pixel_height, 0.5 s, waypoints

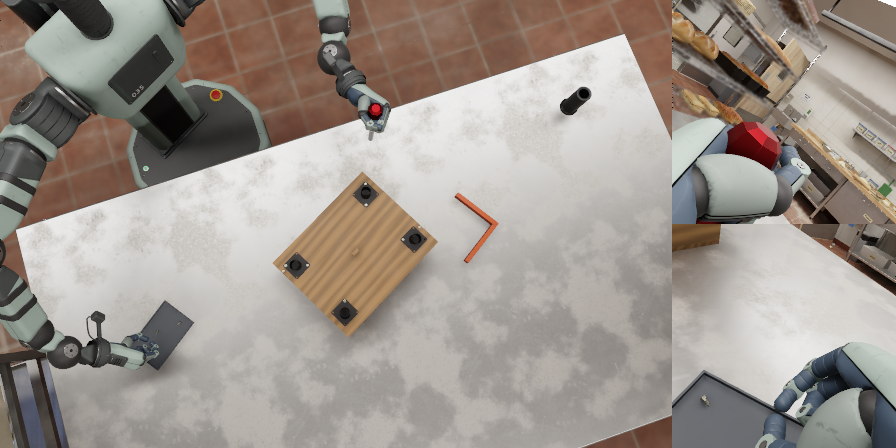R -455 1354 -79, 29 88 39, 78 2 -62, 0, tips 15 31 91, 16 48 92, 5 37 62, -8 33 56. L 67 1046 336, -12 -9 -99, -99 7 12, 0, tips 30 -55 86, 16 -29 60, 5 -28 60, -7 -25 56. Base. Camera 1418, 0 99 15, 100 0 0

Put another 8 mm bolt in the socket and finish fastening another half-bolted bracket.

R145345037501476500501t500500500i500500500m500500499r500500500 L370136373500500500500t498497498i502491487m500490489r499490488 B500500500
